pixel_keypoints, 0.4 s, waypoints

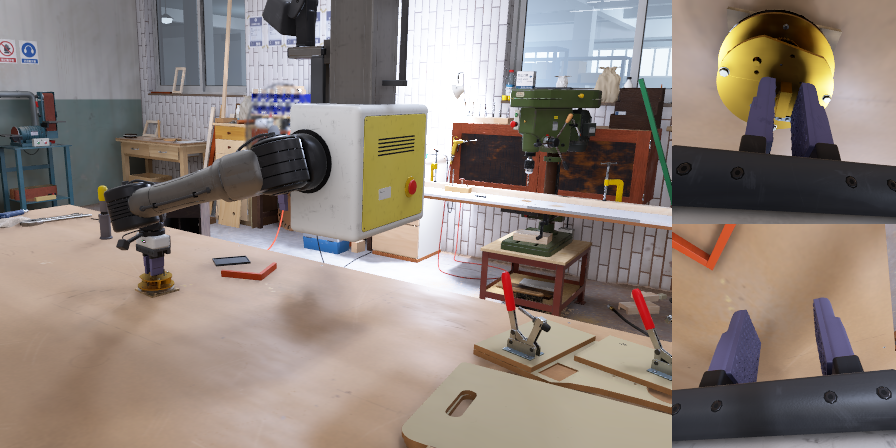R -137 -57 1816, 4 99 15, 82 -12 56, 46. L -512 128 1654, -1 98 22, -74 -16 65, 17. Base. Camera 557, 1 -98 -22

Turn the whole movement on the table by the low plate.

L316505500317566497320568503
